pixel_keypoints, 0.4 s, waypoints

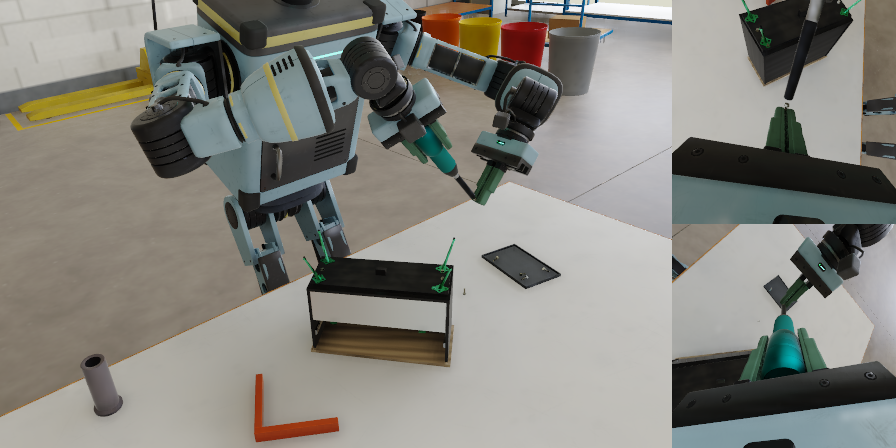R 166 -128 965, 57 47 67, 81 -47 -35, 36. L 278 -51 1096, -46 89 5, -59 -35 73, 2. Base. Camera 716, -7 -88 -48

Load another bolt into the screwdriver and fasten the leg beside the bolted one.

R562325505592393498601384511 L672376500639457498646461502
